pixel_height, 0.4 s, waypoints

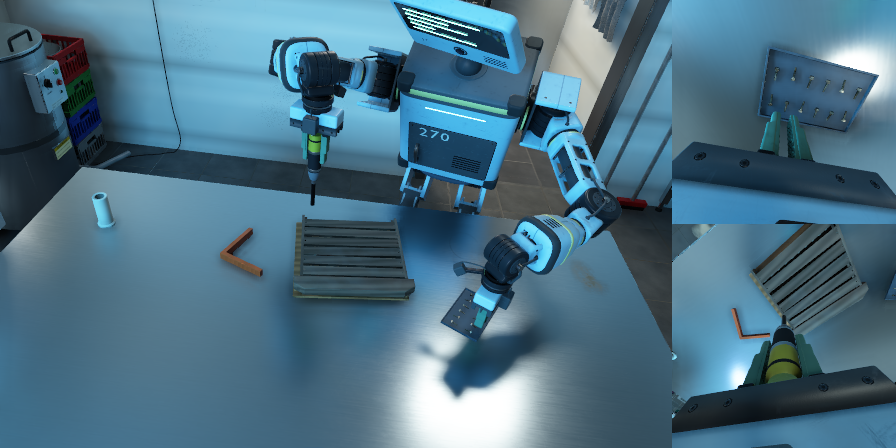R -6 605 1004, 0 100 0, 93 0 -36, 32. L 415 898 784, 0 100 0, 59 0 81, 11. Base. Camera 937, 5 63 78, 100 -7 0

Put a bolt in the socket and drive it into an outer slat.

R314154333500500500482 L477324015500500501500 B500500500
